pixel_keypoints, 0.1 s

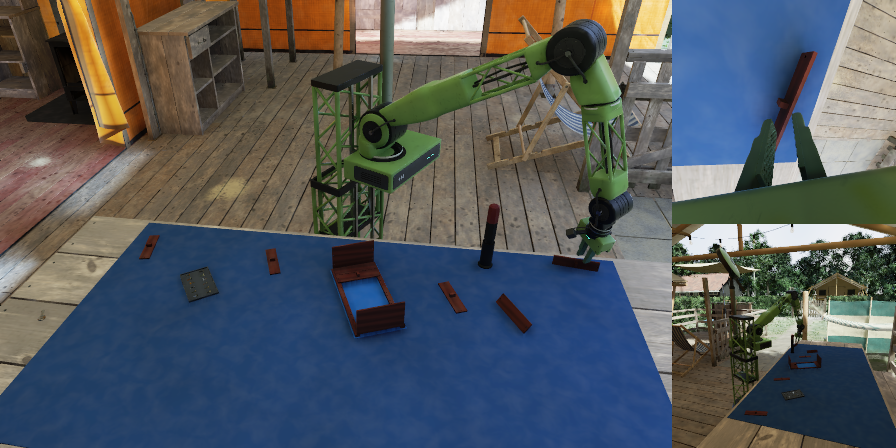R 796 112 1676, 1 68 73, -29 -70 65, 22. Base. Camera 1097, -3 -83 -56

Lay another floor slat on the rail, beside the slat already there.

R757520494748558501738544498
